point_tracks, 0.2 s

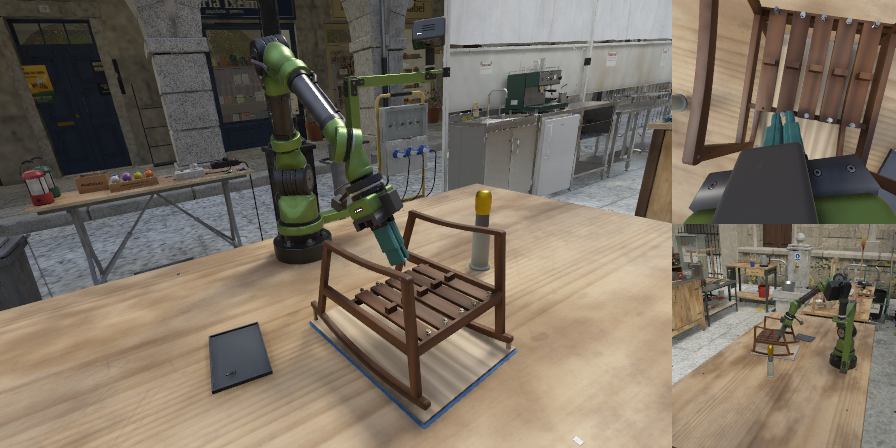R 112 58 620, 43 90 7, -57 33 -75, 6. Camera 416, -9 -93 -35
0: (368.8, 194.9, 0.611)
1: (399.9, 252.2, 0.630)
2: (393.5, 258.0, 0.610)

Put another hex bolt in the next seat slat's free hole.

0: (369.7, 197.1, 0.612)
1: (400.0, 254.8, 0.628)
2: (395.2, 259.4, 0.613)
